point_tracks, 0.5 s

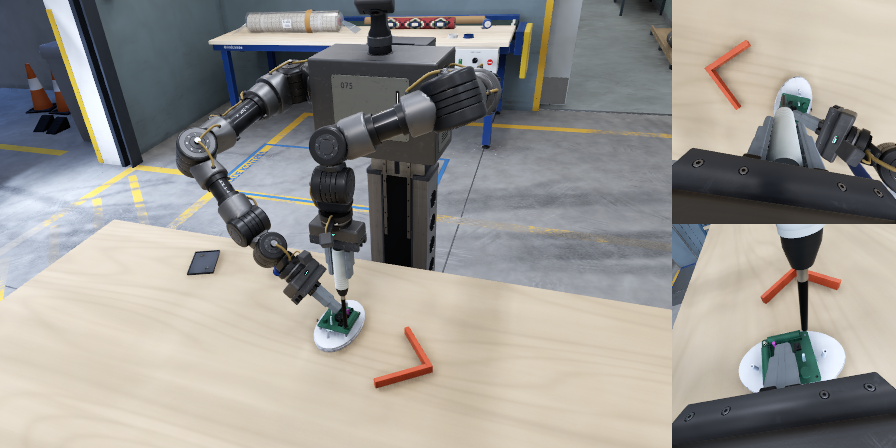R -2 199 1217, 76 65 0, -43 50 -75, 0. L 10 100 1098, 8 85 52, -90 -17 41, 30. Base. Camera 865, -7 -85 -52
0: (296.6, 273.1, 1.216)
1: (336.1, 303.2, 1.224)
2: (332.6, 308.3, 1.209)
10: (335.6, 221.9, 1.035)
11: (329.5, 266.6, 1.108)
12: (350.3, 271.4, 1.088)
base: (0.000, 0.000, 0.000)

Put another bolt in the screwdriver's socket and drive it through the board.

0: (296.5, 273.0, 1.216)
1: (336.1, 303.1, 1.224)
2: (332.5, 308.2, 1.209)
10: (335.7, 222.4, 1.036)
11: (331.6, 267.6, 1.106)
12: (348.2, 271.4, 1.090)
